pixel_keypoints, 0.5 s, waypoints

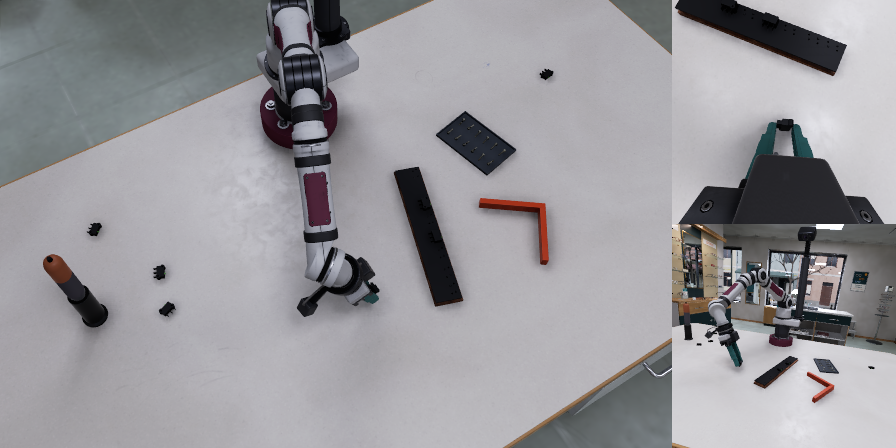R 60 125 1256, 32 26 91, 51 77 -40, 22. Camera 1184, -1 -51 -86

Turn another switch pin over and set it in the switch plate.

R568549499543582490558602497
